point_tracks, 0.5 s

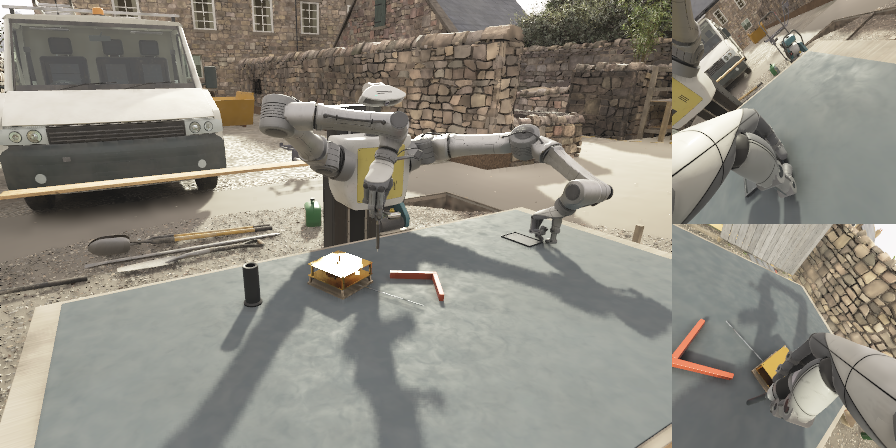R 119 -32 1193, -8 91 41, -42 35 -84, 20, tips 14 25 134, 27 62 135, 8 61 136, -12 47 61. L 720 60 1440, 0 94 34, 42 30 -85, 1, tips 18 -38 122, 19 -63 124, 7 -47 80, -11 -44 71. Base. Camera 549, -1 -94 -33
0: (381.5, 171.9, 1.143)
1: (378.7, 209.7, 1.210)
2: (373.9, 214.2, 1.176)
3: (0.014, 0.025, 0.134)
4: (0.027, 0.062, 0.135)
5: (0.008, 0.061, 0.136)
6: (-0.012, 0.047, 0.061)
10: (548.8, 207.3, 1.400)
11: (545.4, 241.4, 1.431)
12: (540.2, 239.3, 1.449)
13: (0.018, -0.038, 0.122)
14: (0.019, -0.063, 0.124)
15: (0.007, -0.047, 0.080)
16: (-0.011, -0.044, 0.071)
base: (0.000, 0.000, 0.000)

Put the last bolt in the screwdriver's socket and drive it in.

0: (381.5, 165.9, 1.064)
1: (372.5, 208.7, 1.115)
2: (372.9, 211.5, 1.091)
3: (0.017, 0.053, 0.126)
4: (0.024, 0.049, 0.131)
5: (0.006, 0.046, 0.128)
6: (-0.011, 0.046, 0.060)
10: (548.7, 207.6, 1.399)
11: (545.4, 241.7, 1.430)
12: (540.0, 239.6, 1.449)
13: (0.017, -0.038, 0.122)
14: (0.018, -0.064, 0.125)
15: (0.006, -0.047, 0.080)
